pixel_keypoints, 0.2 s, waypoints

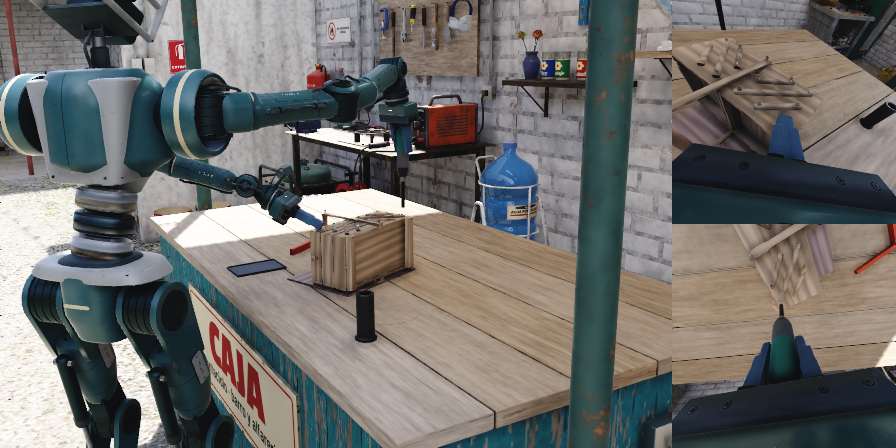R 180 -205 1865, 17 93 33, -56 -18 81, 32. L -46 0 1800, 88 47 -8, -22 25 -94, 0. Base. Camera 599, -3 -97 -24

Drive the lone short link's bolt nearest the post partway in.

R560318500568385507564383493 L441466500480501500482498500 B500500500
